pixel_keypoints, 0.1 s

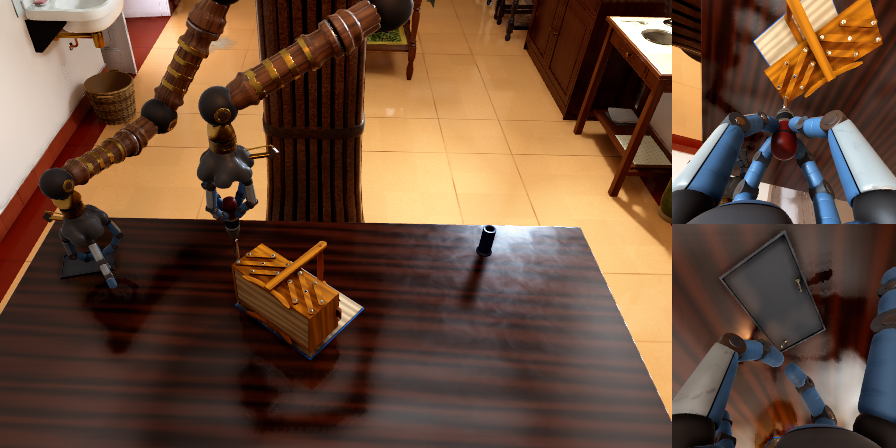R -679 91 1646, 12 69 72, 86 -43 27, 10, tips 0 -14 162, 146 0 157, 0 15 163, -146 0 158. L -253 -38 1361, -4 73 68, 88 35 -33, 28, tips 0 23 178, 22 0 177, 1 -24 178, -24 0 178. Base. Camera 1982, 2 -75 -66

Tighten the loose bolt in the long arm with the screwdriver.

R250503500264547501272543499t500501500i501500500m500500500r500500500 L390417501401480503390473499t502472482i462501473m499542470r537499474 B500500500
